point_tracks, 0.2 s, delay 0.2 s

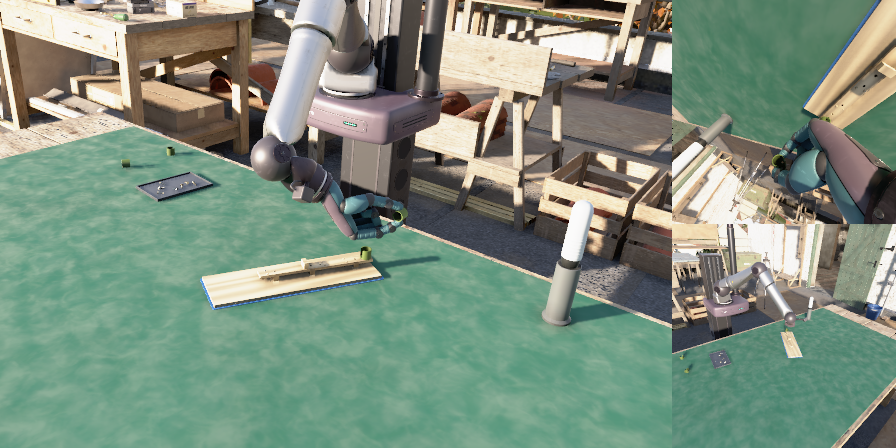R 105 -16 1117, 99 -8 12, 2 91 42, 7, tips 15 31 125, 15 62 126, 7 44 65, -10 42 57, -21 41 52. Base. Camera 604, 5 -89 -44
0: (327.0, 219.1, 1.103)
1: (394.5, 207.0, 1.112)
2: (394.2, 220.8, 1.123)
3: (0.015, 0.031, 0.125)
4: (0.015, 0.062, 0.126)
5: (0.007, 0.044, 0.065)
6: (-0.010, 0.042, 0.057)
7: (-0.021, 0.041, 0.052)
base: (0.000, 0.000, 0.000)

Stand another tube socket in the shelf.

0: (321.2, 221.5, 1.079)
1: (385.1, 207.6, 1.116)
2: (385.9, 218.8, 1.119)
3: (0.016, 0.039, 0.123)
4: (0.016, 0.055, 0.123)
